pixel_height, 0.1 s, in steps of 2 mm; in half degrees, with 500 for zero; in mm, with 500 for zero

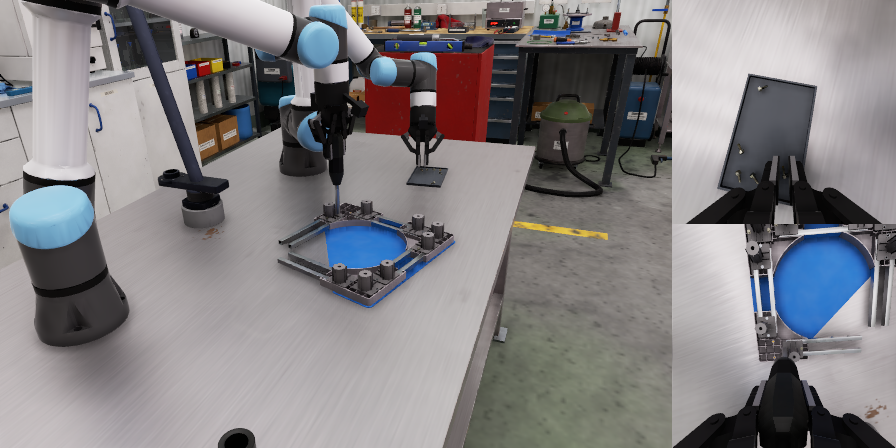R -18 339 1112, 0 100 1, -70 1 -72, 34. L 235 480 1421, -3 95 -32, -99 1 14, 9. Camera 1283, -2 43 90, 100 4 0

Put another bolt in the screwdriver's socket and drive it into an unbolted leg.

R334146472500500500491 L421158402500500500501
